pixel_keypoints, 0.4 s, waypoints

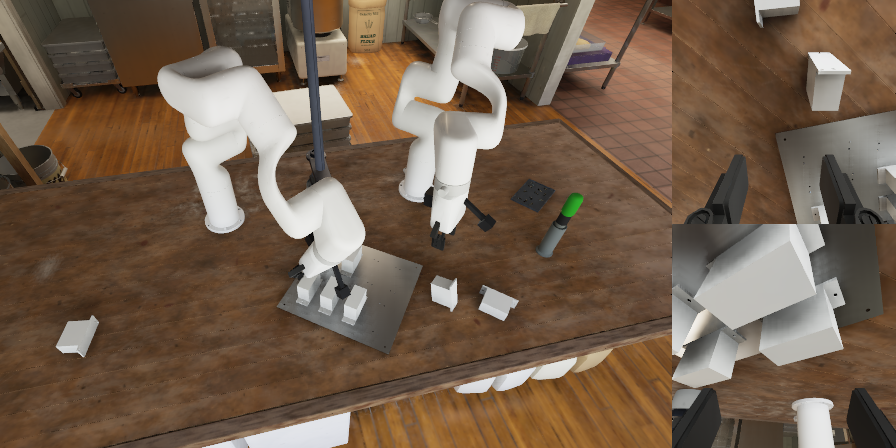R -55 102 944, -28 33 90, -81 42 -40, 89. L 269 25 937, 8 73 67, -60 58 -55, 55. Camera 1624, 0 -70 -71

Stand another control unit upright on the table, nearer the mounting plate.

R414588431446592430400599467 L583477544592551506605524506
